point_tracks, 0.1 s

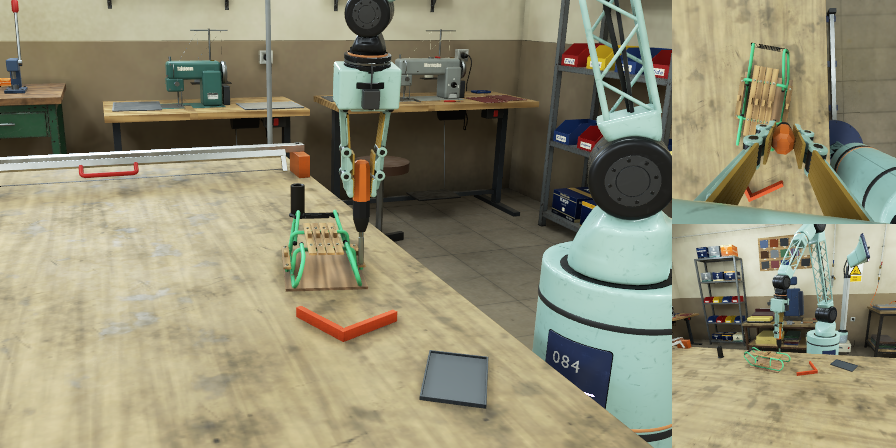R 52 -82 1412, -3 91 40, 99 -3 14, 33. Base. Camera 547, 1 -95 -30
0: (363.2, 125.5, 1.364)
1: (347.6, 182.9, 1.409)
2: (373.1, 182.4, 1.416)
base: (0.000, 0.000, 0.000)

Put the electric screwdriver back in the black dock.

0: (363.1, 125.3, 1.364)
1: (355.4, 182.5, 1.411)
2: (365.3, 182.3, 1.414)
